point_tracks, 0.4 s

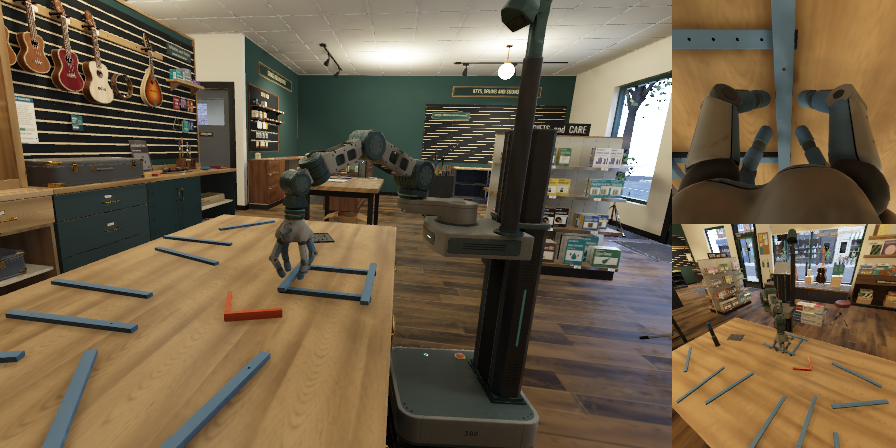R -126 138 1064, -4 98 21, -57 -20 80, 56, tips 0 -37 158, 37 0 158, 0 37 158, -37 0 158. Base. Camera 398, 4 -98 -21
0: (293.5, 230.2, 1.038)
1: (299.2, 272.9, 1.034)
2: (287.1, 265.3, 1.094)
3: (0.000, -0.037, 0.158)
4: (0.037, 0.000, 0.158)
5: (0.000, 0.037, 0.158)
6: (-0.037, 0.000, 0.158)
base: (0.000, 0.000, 0.000)

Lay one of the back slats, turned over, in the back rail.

0: (293.6, 230.1, 1.038)
1: (298.1, 272.1, 1.039)
2: (288.2, 265.9, 1.089)
3: (0.000, -0.030, 0.158)
4: (0.030, 0.000, 0.158)
5: (0.000, 0.030, 0.158)
6: (-0.032, 0.000, 0.158)
